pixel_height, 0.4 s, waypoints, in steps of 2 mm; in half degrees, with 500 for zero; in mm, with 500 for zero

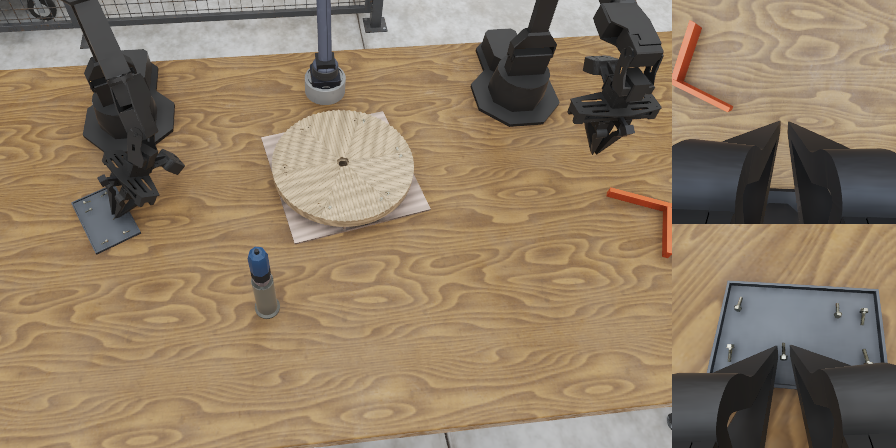R -433 966 654, -41 84 -34, -65 -1 76, 10. L 505 787 692, 2 100 -10, -99 1 -10, 6. Camera 1744, 2 84 55, 100 -2 0

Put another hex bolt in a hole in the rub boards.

R117210389500500500490 L594146478501500501501
